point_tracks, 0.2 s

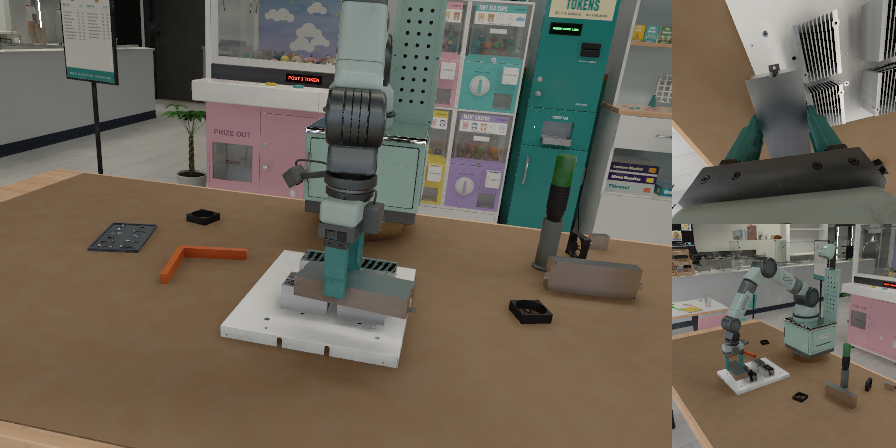R 9 76 762, -7 94 33, 32 -30 90, 59. Camera 428, 7 -94 -33
0: (348.3, 195.1, 0.722)
1: (332.4, 288.6, 0.726)
2: (350.0, 266.7, 0.798)

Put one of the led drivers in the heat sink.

0: (319.4, 204.7, 0.727)
1: (309.0, 296.8, 0.733)
2: (319.5, 276.3, 0.798)
